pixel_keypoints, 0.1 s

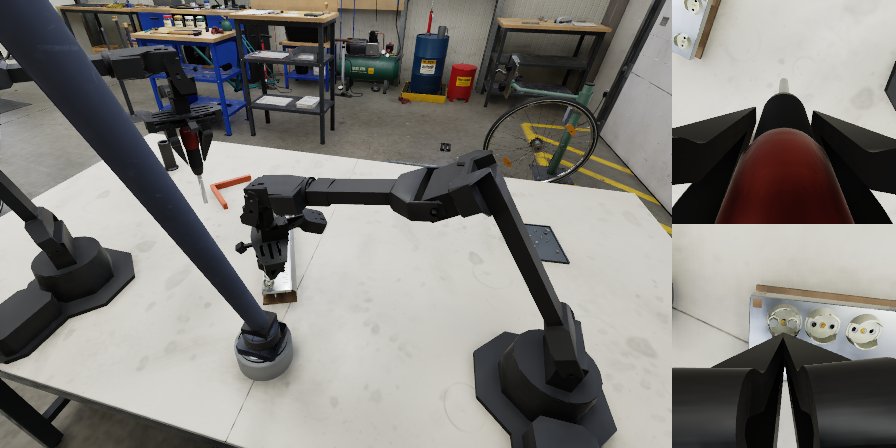R -129 106 704, 1 79 61, -30 -58 76, 0. L -318 -150 765, -2 79 61, -83 33 -45, 34. Camera 571, 1 -80 -60

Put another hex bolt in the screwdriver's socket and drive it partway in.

R430507500 L345319500349403503369396497
